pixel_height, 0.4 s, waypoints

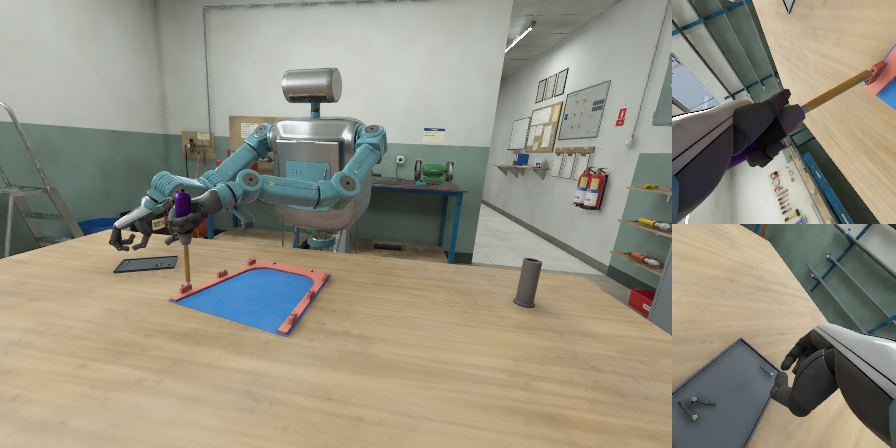R -592 320 857, 2 100 -9, -91 -2 -41, 0, tips 18 37 106, 19 58 108, 6 44 74. L -342 191 622, -8 36 -93, 99 -4 -10, 0, tips 66 -96 79, 21 -30 75, 5 -27 62. Base. Camera 353, 1 24 97, 100 -4 0

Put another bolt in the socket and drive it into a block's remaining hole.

R130251033500500500501t499500500i500500501m500500500 L170237155499500499501t499500501i500500492m500495495
